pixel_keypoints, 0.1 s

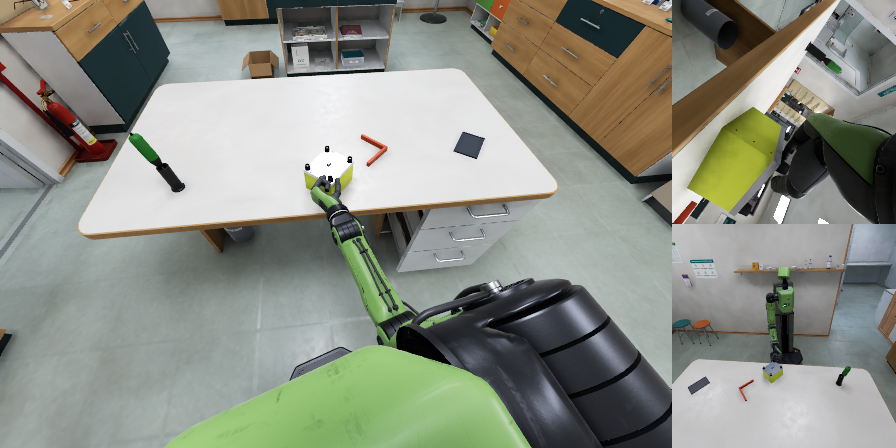R -19 -143 789, 26 -80 54, -97 -22 14, 15, tips 15 26 124, 15 68 125, 7 43 66, -10 41 60. Base. Head -22 56. Camera 1435, 0 -56 -83

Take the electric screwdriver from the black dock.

R482475500499434499487431501t500499500i500501500m500500506r500500506 B500500500 E500499
